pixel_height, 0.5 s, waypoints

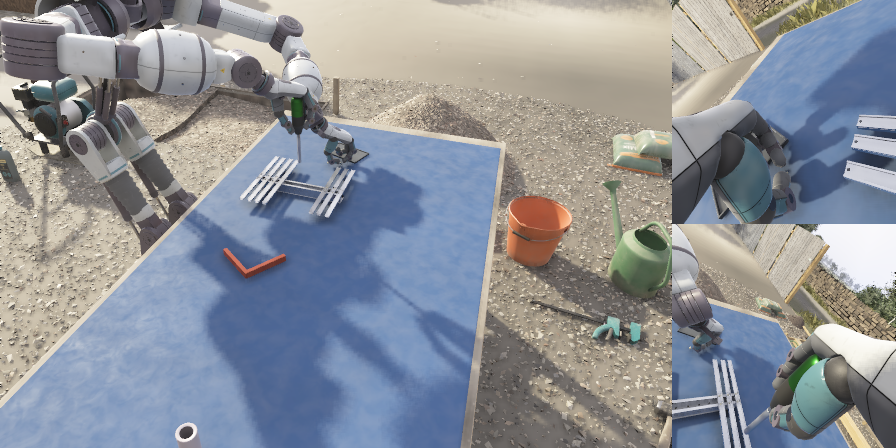R -101 640 1350, 19 98 7, 82 -20 53, 21, tips 22 36 154, 34 77 155, 9 78 154. L 32 962 1705, 3 100 2, -87 4 -48, 0, tips 24 -43 133, 27 -73 135, 9 -54 92. Base. Camera 968, 1 59 81, 100 -2 0

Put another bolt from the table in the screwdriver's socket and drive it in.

R296123330500500500485t502527491i497486495m500487494 L340163001500500500500t500500500i500500500m500500500 B500500500
